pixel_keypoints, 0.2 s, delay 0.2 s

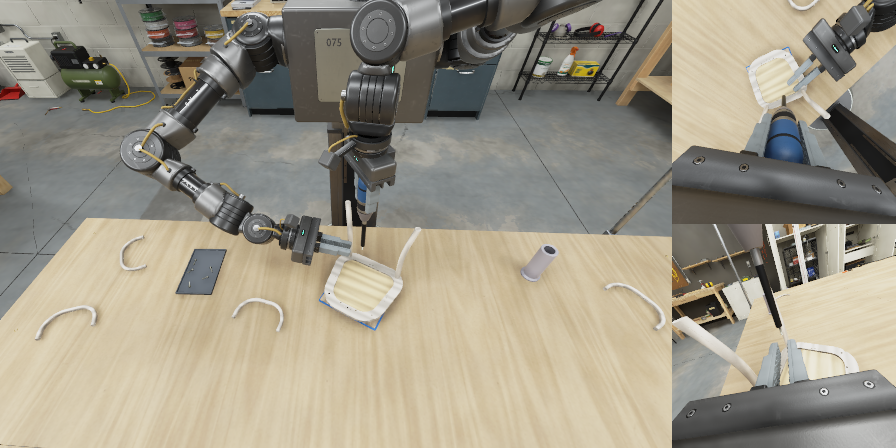R 23 58 733, 98 22 3, -15 75 -64, 12. L 59 -48 608, 2 67 74, -40 -67 62, 35. Base. Camera 713, -2 -67 -74

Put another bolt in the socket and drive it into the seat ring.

R424516485471536518468553526 L528432497522497480528507516 B500500500
